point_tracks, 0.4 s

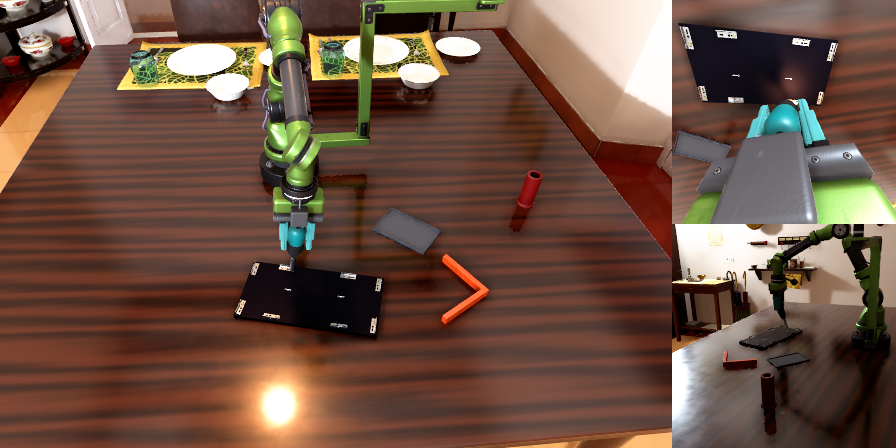R -82 36 976, -9 76 64, -99 0 -14, 40. Camera 865, 0 -71 -70
0: (297.8, 193.8, 0.898)
1: (309.7, 240.4, 0.980)
2: (280.6, 240.5, 0.971)

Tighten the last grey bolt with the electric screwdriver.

0: (293.5, 185.2, 0.913)
1: (304.8, 234.8, 0.986)
2: (280.8, 235.1, 0.980)
